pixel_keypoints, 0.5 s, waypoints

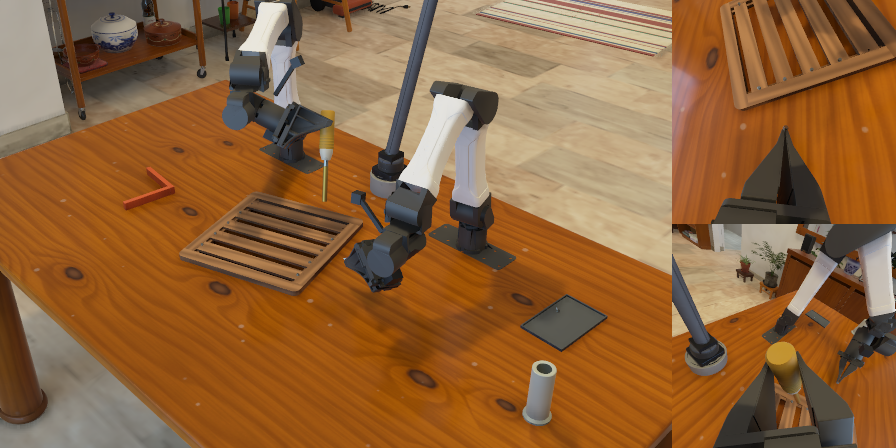R -17 -222 1795, 89 45 -3, -8 8 -99, 31. L 27 76 1679, -53 48 70, 77 -7 63, 1. Camera 1026, -2 -84 -54

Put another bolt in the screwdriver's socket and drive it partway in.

R442310500492347497490346503 L530494528502522532496520536
